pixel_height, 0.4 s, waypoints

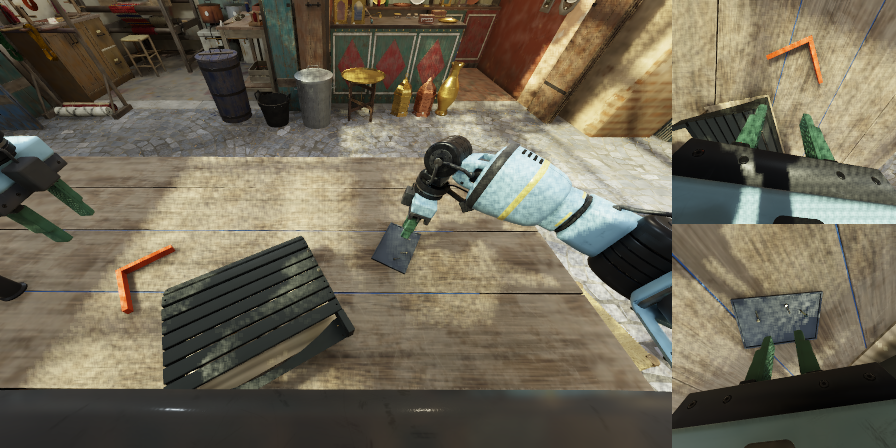R 185 456 365, -17 98 -9, -33 -14 -93, 28. L -437 281 240, 0 100 0, -6 0 100, 46. Base. Head 0 50. Camera 537, 0 77 64, 100 0 0

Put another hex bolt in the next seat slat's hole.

R412231041509513480500 L070221256 B500499500 E500500
